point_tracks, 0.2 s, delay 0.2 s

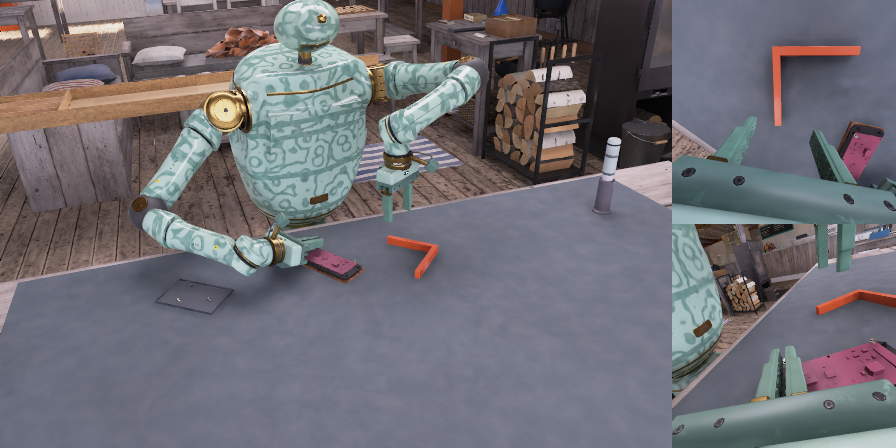R -48 44 1423, 73 -13 67, 67 31 -67, 6. L 151 -32 1413, 5 88 47, -65 38 -65, 68. Base. Camera 1503, -5 -88 -47
0: (276.7, 248.6, 1.343)
1: (312.2, 239.1, 1.432)
2: (319.0, 242.6, 1.415)
10: (396.9, 164.3, 1.356)
11: (385.9, 216.6, 1.384)
12: (407.0, 203.3, 1.442)
base: (0.000, 0.000, 0.000)

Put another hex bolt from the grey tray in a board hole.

0: (276.3, 249.6, 1.344)
1: (312.1, 240.3, 1.433)
2: (318.2, 243.4, 1.417)
